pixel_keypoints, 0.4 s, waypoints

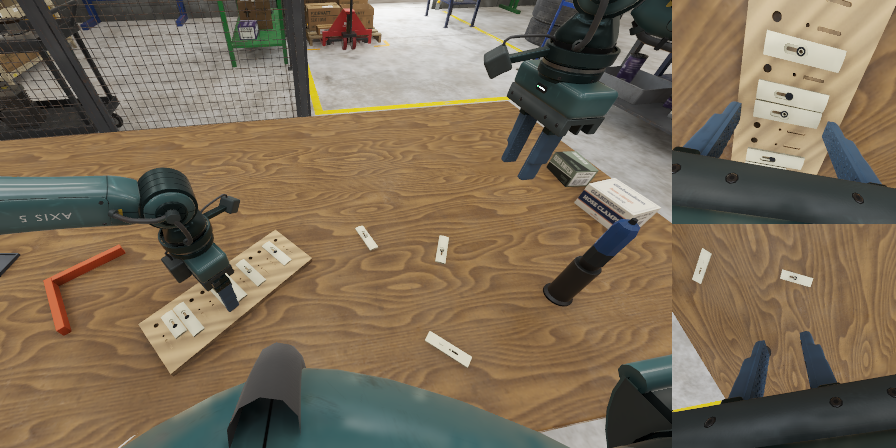R 268 -90 429, 0 69 72, -14 -71 69, 34. L -213 112 524, 0 69 72, 74 49 -47, 86. Base. Camera 491, 0 -69 -72

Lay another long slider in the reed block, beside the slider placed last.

R728279501 L290501457346594475306553455 B500500500
